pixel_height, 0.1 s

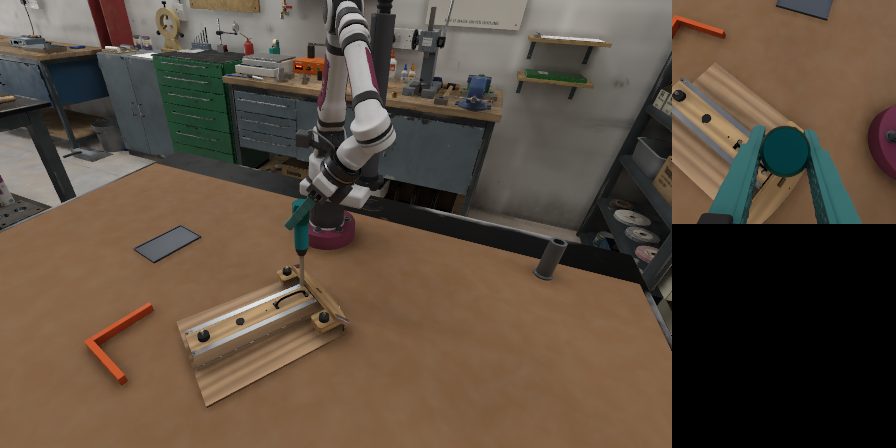R -64 370 577, -53 82 21, 38 0 93, 34. Camera 599, 2 55 83, 100 -4 0

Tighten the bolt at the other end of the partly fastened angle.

R295218227500500499491
